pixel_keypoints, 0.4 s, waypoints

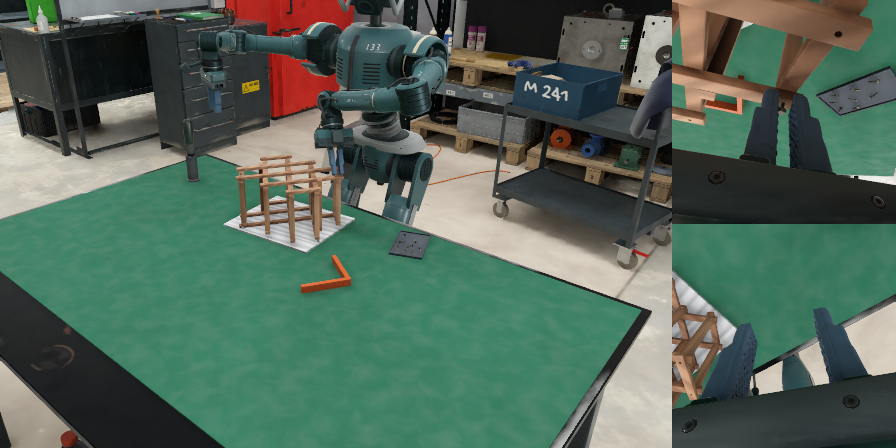R -398 -385 1939, -1 90 44, -49 -39 78, 46. L 4 -158 1751, 11 99 -2, 96 -10 27, 10. Base. Camera 821, 1 -90 -44

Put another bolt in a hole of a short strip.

R376270500 L496359499507418500494419499 B500500500
